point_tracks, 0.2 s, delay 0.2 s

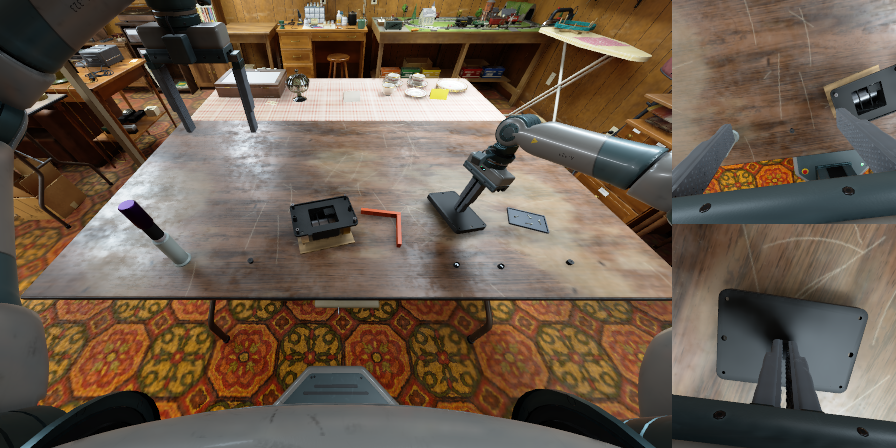R 409 -56 735, -13 66 74, -27 -74 62, 6. L -251 -216 489, 0 64 77, 100 0 0, 128. Base. Head 0 50. Camera 1330, 0 -64 -77
0: (481.9, 176.2, 0.647)
1: (461.9, 208.8, 0.727)
2: (457.1, 203.3, 0.743)
10: (193.7, 57.6, 0.397)
11: (254.1, 124.0, 0.489)
12: (186.2, 123.9, 0.489)
base: (0.000, 0.000, 0.000)
head: (-0.001, 0.871)

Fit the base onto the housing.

0: (486.2, 168.7, 0.626)
1: (464.6, 202.4, 0.709)
2: (460.8, 198.2, 0.721)
10: (193.7, 57.6, 0.397)
11: (254.1, 124.0, 0.489)
12: (186.3, 124.0, 0.489)
head: (-0.001, 0.873)
